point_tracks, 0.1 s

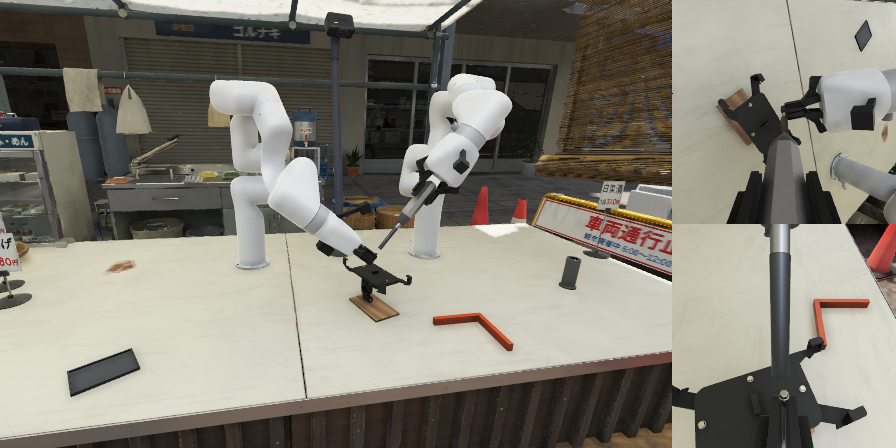R 76 78 849, 77 55 32, 18 29 -94, 2. L 222 -79 829, -61 79 12, -80 -59 -12, 30. Camera 491, 2 -96 -29
0: (328.5, 227.9, 0.811)
1: (363.9, 252.2, 0.859)
2: (366.2, 255.4, 0.839)
10: (455.7, 151.9, 0.814)
11: (416.6, 185.0, 0.826)
12: (431.9, 197.2, 0.832)

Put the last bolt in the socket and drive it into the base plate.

0: (328.5, 227.8, 0.811)
1: (364.1, 252.3, 0.858)
2: (366.2, 255.3, 0.839)
10: (455.3, 153.2, 0.815)
11: (420.8, 189.9, 0.829)
12: (426.9, 194.8, 0.831)
